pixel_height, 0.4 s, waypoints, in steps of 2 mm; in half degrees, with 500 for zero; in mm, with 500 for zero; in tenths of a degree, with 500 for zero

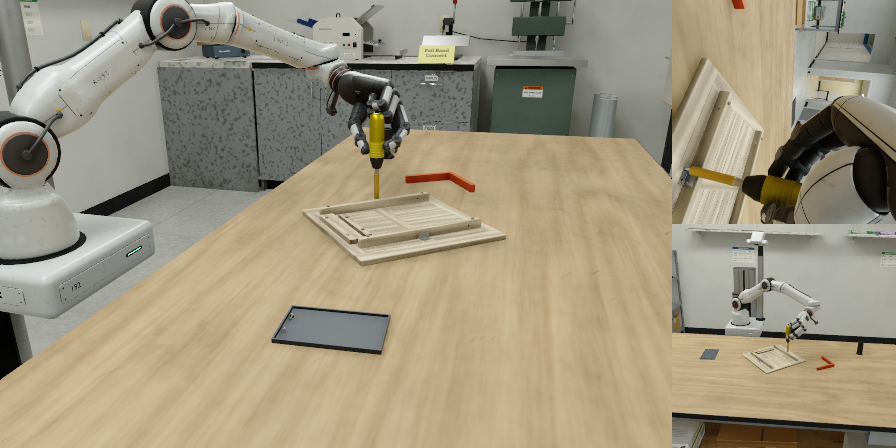R 84 263 1209, -6 59 -80, 100 -2 -9, 25, tips 22 44 176, 33 91 178, 10 90 178, -14 61 79, -32 60 72. Base. Camera 1167, 0 34 94, 100 1 0

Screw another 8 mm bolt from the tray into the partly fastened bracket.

R375147451500500500486t503534487i498483495m499483493r500500500l501500501 B500500500
